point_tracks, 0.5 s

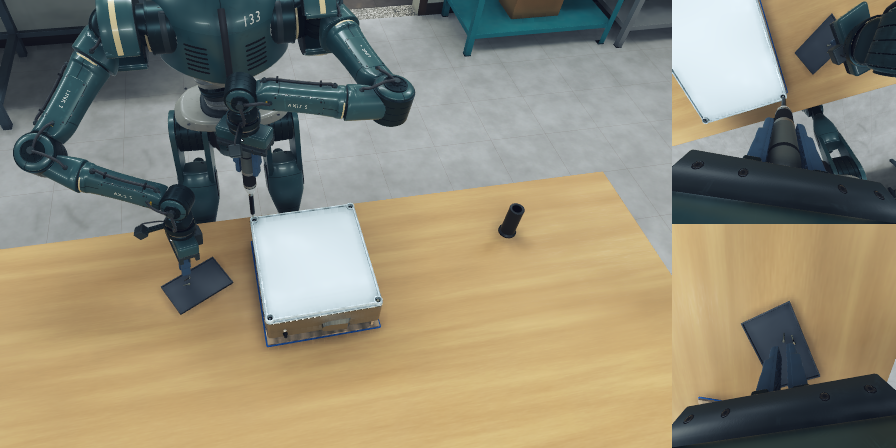R -361 104 1362, -11 72 68, -48 -64 60, 9. L -195 -125 1263, -5 62 79, -95 -28 15, 30. Base. Camera 1978, 4 -62 -79
0: (179.8, 230.8, 1.280)
1: (185.6, 270.9, 1.353)
2: (181.7, 262.5, 1.371)
10: (243.2, 126.0, 1.169)
11: (236.7, 163.7, 1.267)
12: (257.6, 169.6, 1.259)
base: (0.000, 0.000, 0.000)

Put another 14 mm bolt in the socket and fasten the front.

0: (187.3, 237.1, 1.304)
1: (185.5, 275.2, 1.377)
2: (180.7, 266.3, 1.392)
10: (242.8, 125.9, 1.168)
11: (242.7, 165.4, 1.264)
12: (251.1, 167.7, 1.261)
